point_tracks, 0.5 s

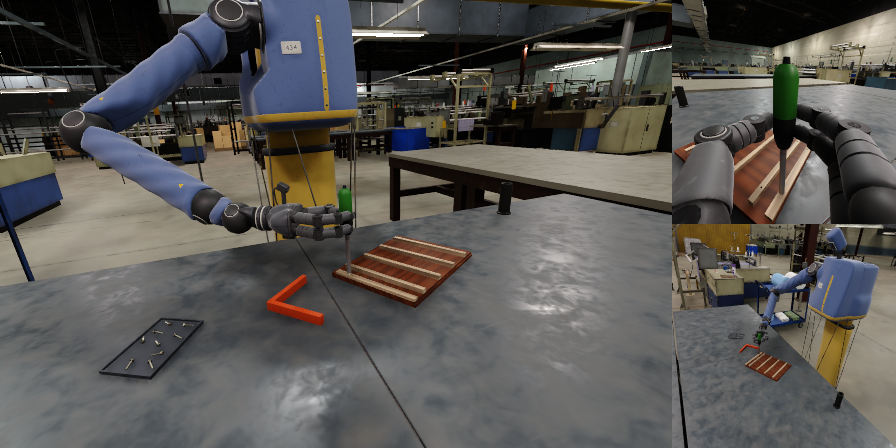R 20 -11 718, 98 1 -21, -20 35 -92, 21, tips 0 -22 176, 15 21 178, -15 22 177. Base. Camera 374, -6 -95 -31
0: (293.2, 217.5, 0.744)
1: (345.3, 214.9, 0.737)
2: (342.1, 221.0, 0.699)
3: (0.000, -0.022, 0.176)
4: (0.015, 0.021, 0.178)
5: (-0.015, 0.022, 0.177)
base: (0.000, 0.000, 0.000)

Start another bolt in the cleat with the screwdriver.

0: (292.6, 214.0, 0.740)
1: (344.3, 212.5, 0.727)
2: (342.2, 216.4, 0.703)
3: (0.000, 0.003, 0.165)
4: (0.015, 0.001, 0.171)
5: (-0.015, 0.003, 0.170)
